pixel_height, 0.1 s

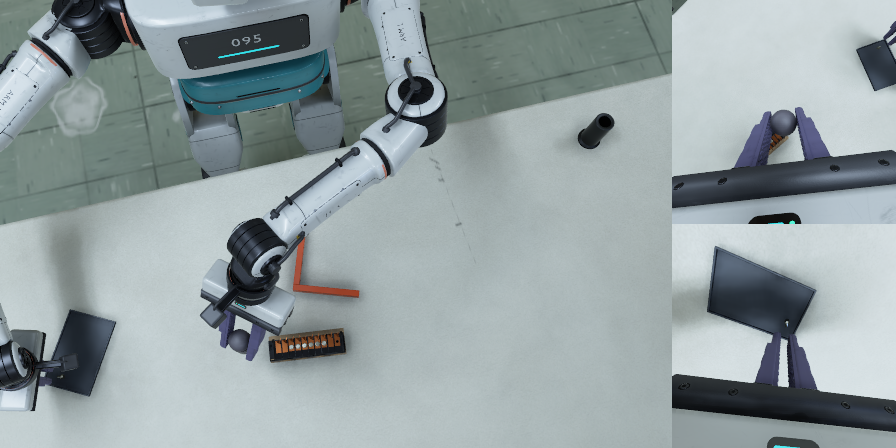R -536 1232 67, -17 99 0, -2 0 -100, 11. L -148 1046 105, -19 90 -40, -90 0 44, 35. Base. Camera 1278, 1 96 28, 100 -1 0

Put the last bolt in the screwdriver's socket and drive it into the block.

R043374046500500500500 L238343232500500500490 B500500500
